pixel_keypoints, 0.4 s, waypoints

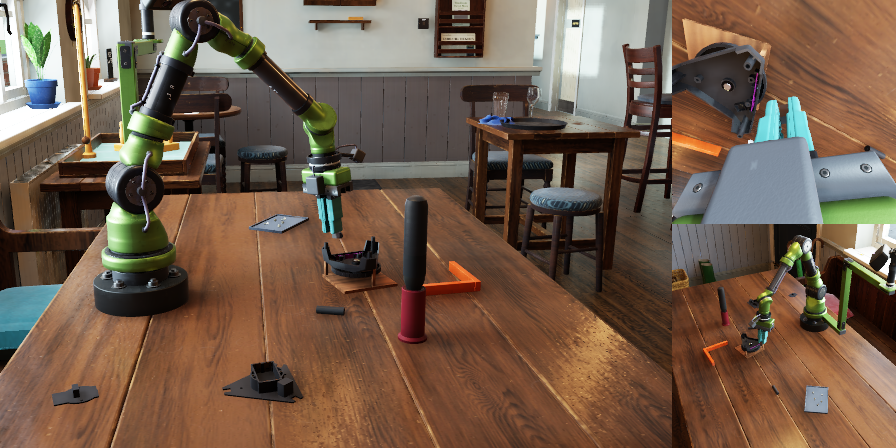R -8 4 1508, 11 96 27, -75 -9 65, 11. Camera 489, 0 -97 -26

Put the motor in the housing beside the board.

R511427475529512478520512475
